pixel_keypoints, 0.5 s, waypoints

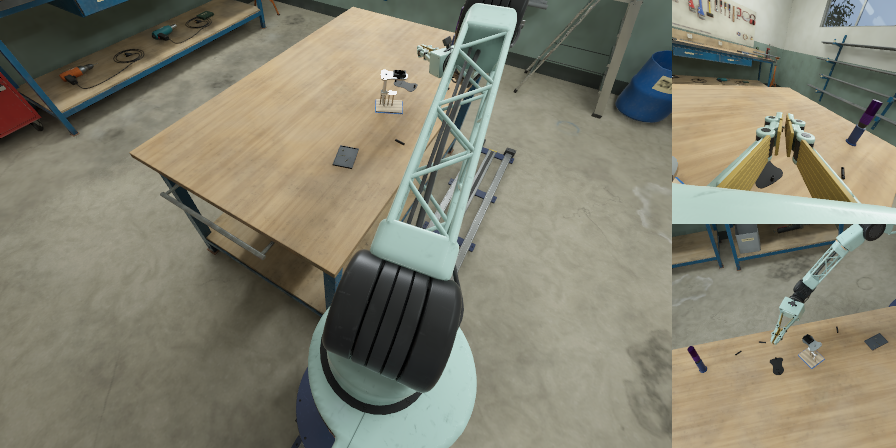R 374 -752 1322, -28 -63 73, 95 -31 10, 6. Base. Camera 825, 0 -58 -82

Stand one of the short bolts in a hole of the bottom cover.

R595263529583250526585250524 B500500500
